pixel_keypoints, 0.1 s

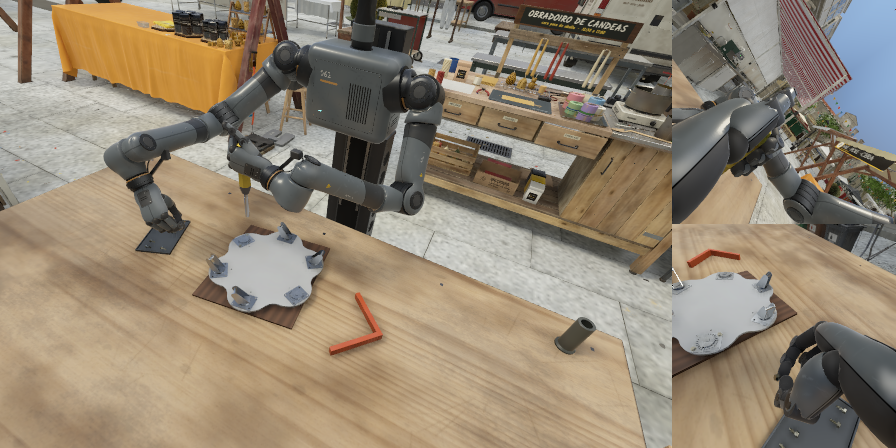R -436 2 913, 32 53 78, 26 75 -61, 0, tips 18 40 107, 24 53 109, 6 44 68, -13 41 61. L -243 -225 837, -27 -75 61, 92 0 40, 0, tips 70 -93 79, 24 -41 74, 6 -39 72, -13 -36 68. Camera 690, 11 -77 -63

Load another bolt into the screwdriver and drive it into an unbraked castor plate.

R317466506357492503356504498t501501499i500496498m500500500r500500500 L415395455414352460406351460t497499500i500499496m500498495r500497495
